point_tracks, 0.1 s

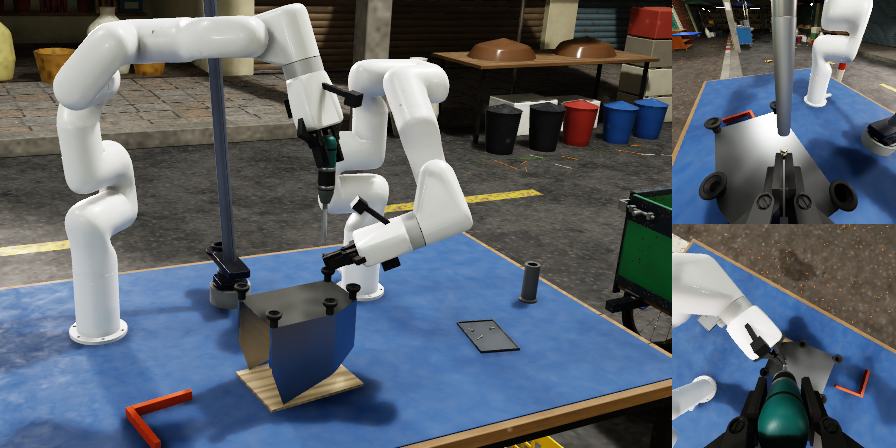R -16 -138 1573, 28 95 12, -56 26 -78, 34. L 1 71 1651, -94 35 3, -10 -34 93, 2. Camera 882, 5 -94 -34
0: (308.7, 90.2, 1.558)
1: (334.4, 148.4, 1.594)
2: (318.3, 153.9, 1.552)
10: (391.3, 237.6, 1.647)
11: (334.7, 256.5, 1.661)
12: (335.8, 260.6, 1.641)

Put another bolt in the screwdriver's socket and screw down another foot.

0: (308.6, 89.6, 1.558)
1: (329.3, 149.5, 1.580)
2: (323.3, 151.6, 1.565)
10: (391.4, 233.6, 1.644)
11: (334.8, 252.6, 1.657)
12: (335.7, 256.4, 1.638)
